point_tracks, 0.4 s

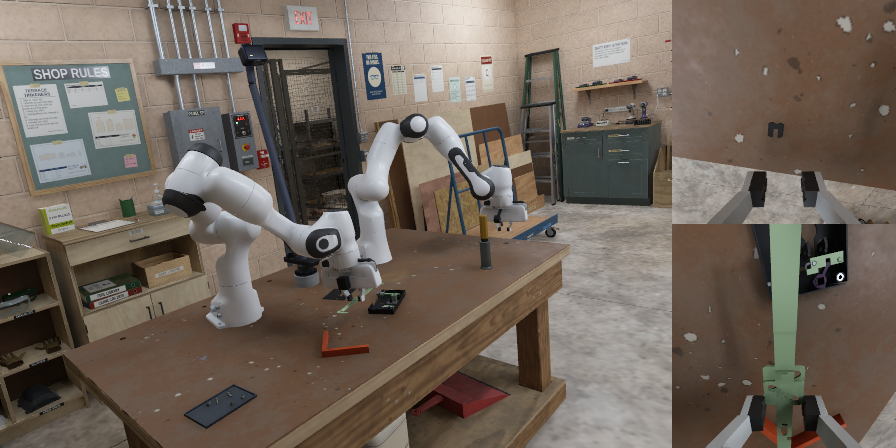R 60 230 1521, 22 96 17, 81 -8 -59, 30. L 755 20 2176, 13 97 22, -82 -2 57, 29. Camera 643, -13 -97 -21
0: (345.8, 260.0, 1.501)
1: (347.5, 296.1, 1.536)
2: (360.7, 296.2, 1.507)
10: (501.6, 201.3, 2.150)
11: (497.5, 227.2, 2.190)
12: (508.5, 227.5, 2.163)

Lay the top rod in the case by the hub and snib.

0: (361.6, 256.0, 1.582)
1: (364.4, 290.8, 1.612)
2: (376.0, 289.7, 1.592)
10: (501.6, 201.3, 2.150)
11: (497.5, 227.3, 2.190)
12: (508.6, 227.5, 2.162)
